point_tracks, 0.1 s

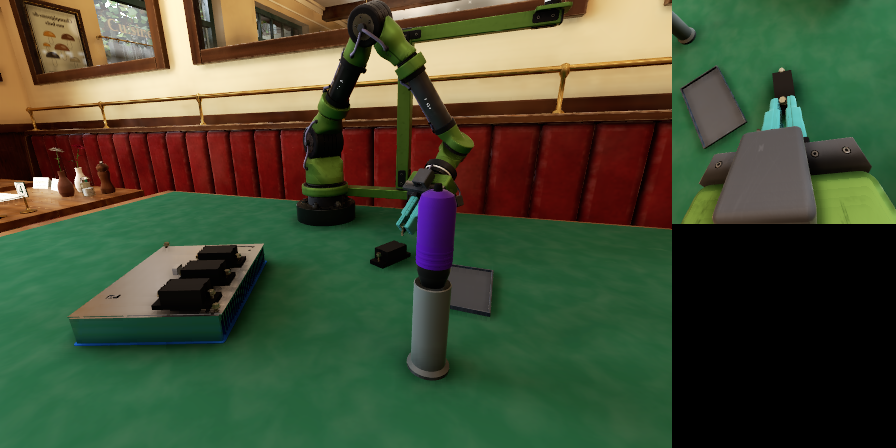R 146 3 680, -55 80 -24, -64 -22 73, 11. Camera 283, -4 -95 -31
0: (434.0, 179.4, 0.709)
1: (412.3, 225.9, 0.669)
2: (400.3, 222.6, 0.692)

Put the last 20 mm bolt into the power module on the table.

0: (432.9, 188.6, 0.716)
1: (409.3, 234.8, 0.680)
2: (401.6, 232.5, 0.695)
